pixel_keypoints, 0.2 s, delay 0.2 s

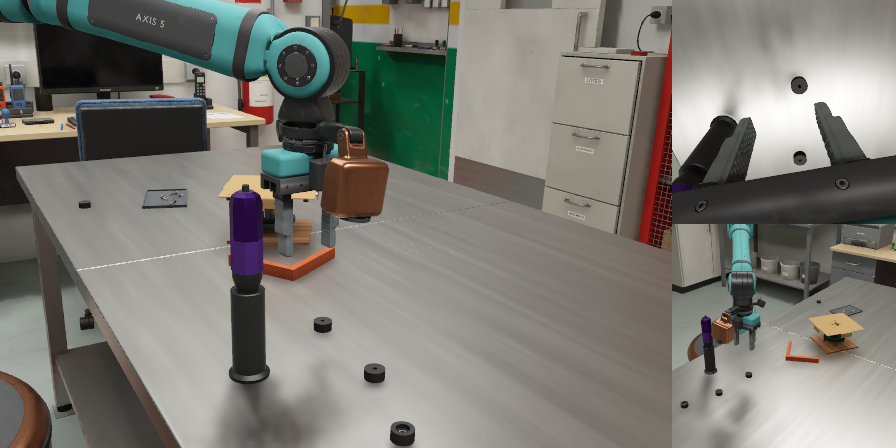R -37 23 853, -2 96 29, 80 -16 58, 56. Base. Camera 398, 2 -96 -29

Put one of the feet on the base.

R487456520462597519507578520 B500500500
